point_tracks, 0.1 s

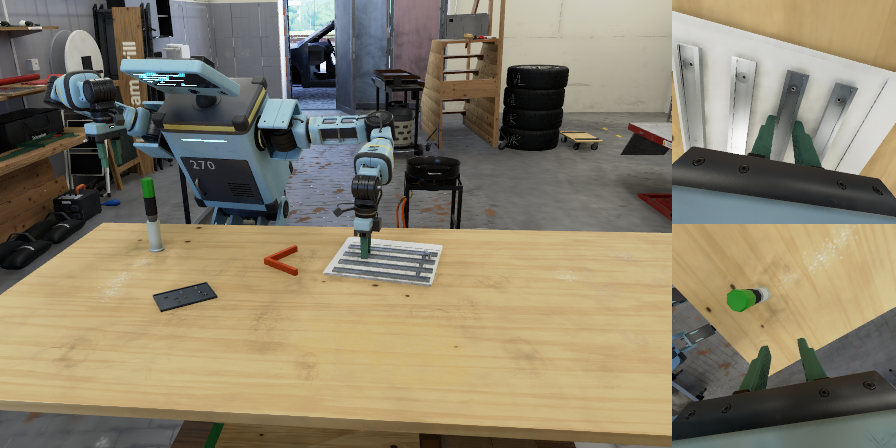R -673 -187 1628, 2 94 35, -45 32 -83, 38. L 90 88 1645, 2 94 35, 28 -34 90, 24. Base. Camera 681, -2 -94 -35
0: (103.9, 120.6, 1.586)
1: (118.2, 158.5, 1.652)
2: (102.8, 162.9, 1.604)
10: (364.8, 214.6, 1.604)
11: (366.5, 249.1, 1.665)
12: (363.1, 254.8, 1.625)
base: (0.000, 0.000, 0.000)

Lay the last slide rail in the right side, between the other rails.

10: (364.4, 214.8, 1.604)
11: (366.9, 248.4, 1.673)
12: (362.4, 255.9, 1.620)
